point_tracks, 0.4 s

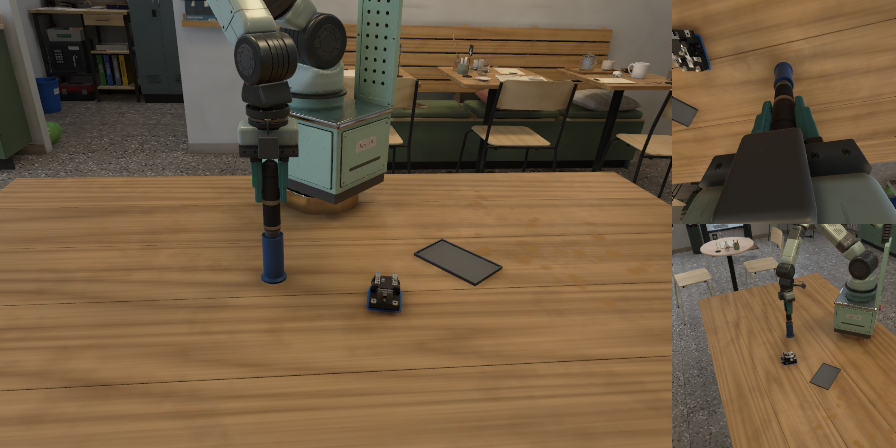R -112 -53 842, -3 89 46, -100 2 -10, 31. Camera 508, 3 -89 -45
0: (267.5, 123.9, 0.787)
1: (284.8, 191.8, 0.845)
2: (255.1, 192.2, 0.840)

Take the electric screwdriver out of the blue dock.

0: (266.4, 99.4, 0.768)
1: (275.0, 170.7, 0.824)
2: (263.1, 170.8, 0.822)
